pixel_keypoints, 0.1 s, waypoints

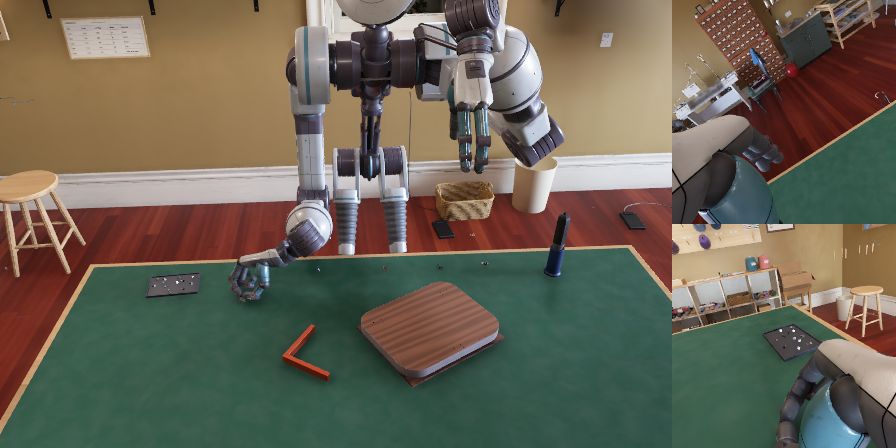R -267 209 1596, -35 94 -3, -84 -29 46, 0, tips 24 45 134, 27 68 136, 9 55 86. L 242 -148 1076, 2 84 54, -2 -53 84, 119, tips 21 14 152, 30 -130 154, 6 -130 154. Base. Camera 1795, -3 -85 -53

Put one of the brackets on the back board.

R423551503408611500403606500t500503499i500498499m500500500 L631292500617362500633408500 B500500500
